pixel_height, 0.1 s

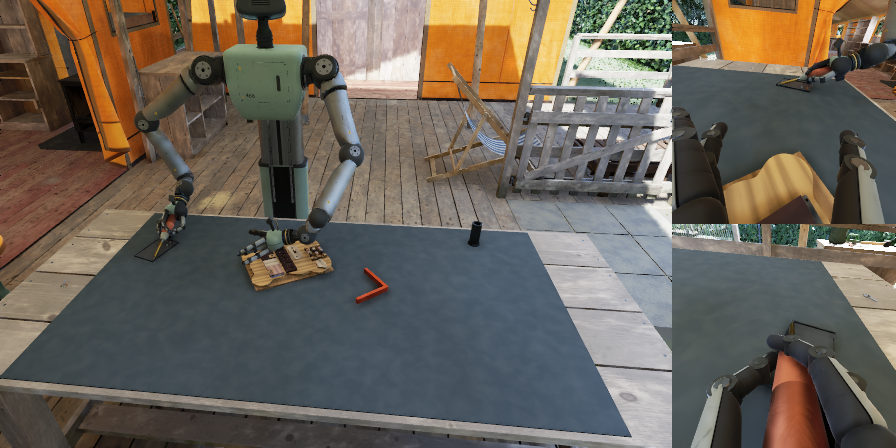R -688 934 1484, -9 41 -91, -99 -14 3, 24, tips 0 -13 142, 23 -9 143, 0 29 148, -23 -1 145. L -337 895 1351, -97 21 9, 10 0 100, 126, tips 0 76 145, 23 -102 130, 0 -74 147, -23 -102 129. Base. Camera 987, 0 52 86, 100 0 0

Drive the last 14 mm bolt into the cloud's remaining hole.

R167232053500500500486t500526484i500500500m500470488r500497498 L247241093t500500500i500499498 B500500500
